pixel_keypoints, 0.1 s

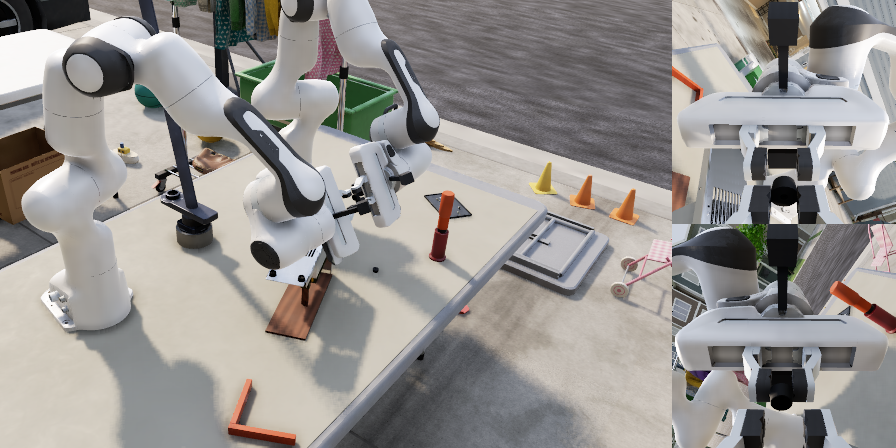R 29 -49 1419, 59 -39 71, 35 91 21, 22. L 52 -66 1446, -59 40 -70, -35 -91 -22, 15. Camera 1012, 6 -85 -53

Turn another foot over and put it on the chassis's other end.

R481496501 L550428500520449501523461499
